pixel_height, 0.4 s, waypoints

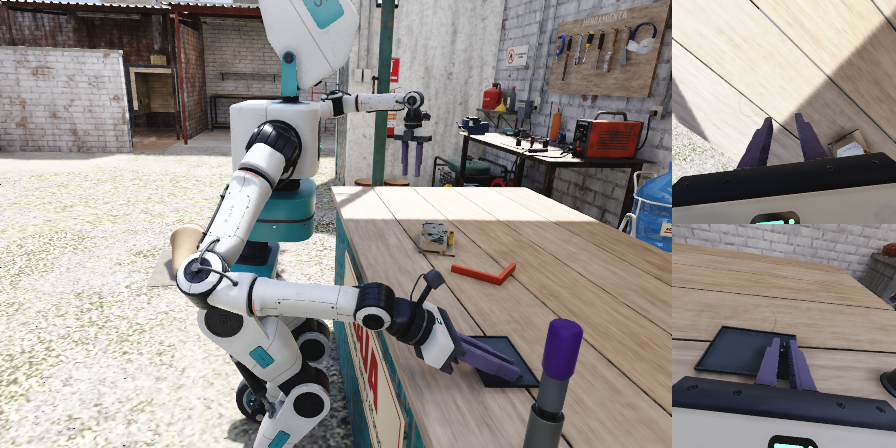R 306 458 637, 90 43 0, 0 0 -100, 15. L 287 313 1594, 5 100 2, 82 -3 -57, 39. Base. Camera 479, 1 31 95, 100 -3 0

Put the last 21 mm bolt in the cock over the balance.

R506368019500500500485 L410172166 B500500500
